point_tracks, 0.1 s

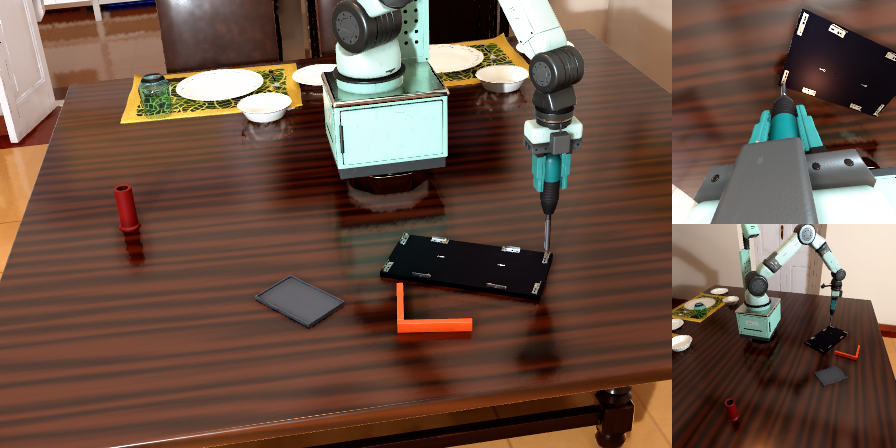R 405 -79 1678, 7 87 49, -99 13 -9, 35. Camera 947, -6 -87 -49
0: (552.6, 122.1, 1.620)
1: (563.2, 179.2, 1.681)
2: (535.1, 182.8, 1.675)

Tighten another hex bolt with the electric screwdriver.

0: (552.3, 122.6, 1.620)
1: (560.5, 180.0, 1.681)
2: (537.4, 182.9, 1.677)
